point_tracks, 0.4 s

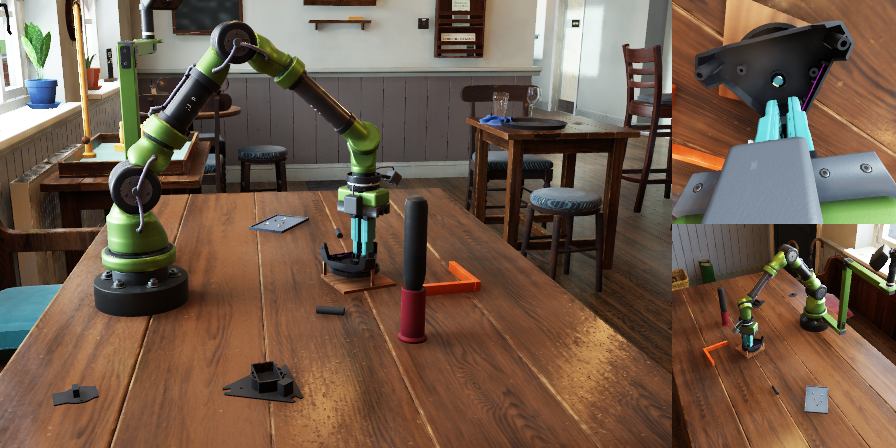R 55 47 1480, 1 96 26, -80 -15 58, 11. Camera 489, 0 -97 -26
0: (362.6, 188.4, 1.448)
1: (368.6, 247.5, 1.471)
2: (356.0, 244.9, 1.489)

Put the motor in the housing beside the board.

0: (362.6, 188.6, 1.448)
1: (371.7, 248.3, 1.467)
2: (353.0, 244.4, 1.493)
